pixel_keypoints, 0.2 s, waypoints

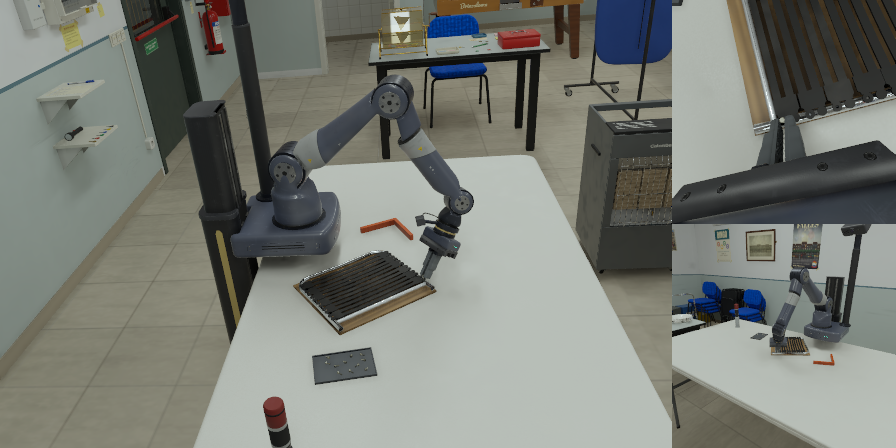R 255 140 1678, -37 91 20, -49 -37 79, 6. Base. Camera 986, -10 -87 -48

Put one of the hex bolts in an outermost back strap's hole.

R606515500593577498585568504 B500501500
